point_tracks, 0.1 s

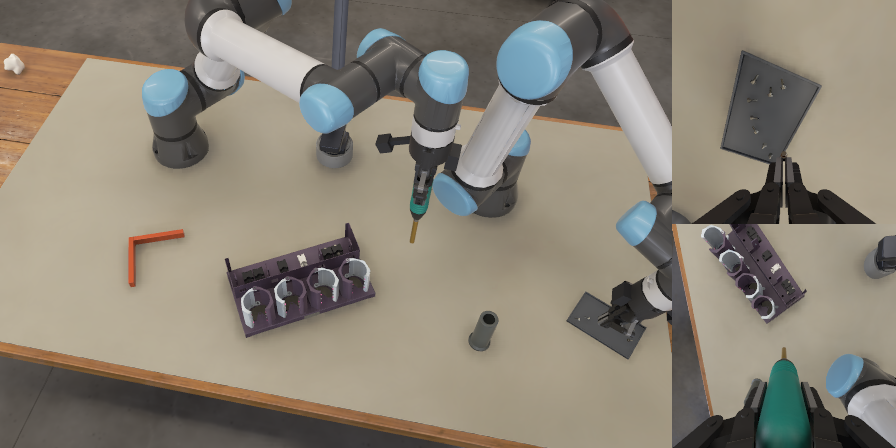R 165 -70 1169, -1 58 82, 27 -78 56, 36. L 583 203 1307, -27 47 84, -29 80 -53, 2. Camera 2011, 0 -59 -81
0: (430.0, 143.4, 1.071)
1: (418.8, 197.5, 1.153)
2: (424.4, 175.6, 1.184)
10: (647.0, 297.5, 1.206)
11: (607.7, 322.6, 1.301)
12: (608.2, 313.5, 1.313)

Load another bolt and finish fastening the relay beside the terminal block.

0: (430.0, 142.9, 1.070)
1: (419.4, 195.2, 1.155)
2: (424.0, 177.0, 1.181)
10: (632.5, 292.4, 1.212)
11: (588.7, 314.9, 1.306)
12: (586.6, 305.9, 1.315)
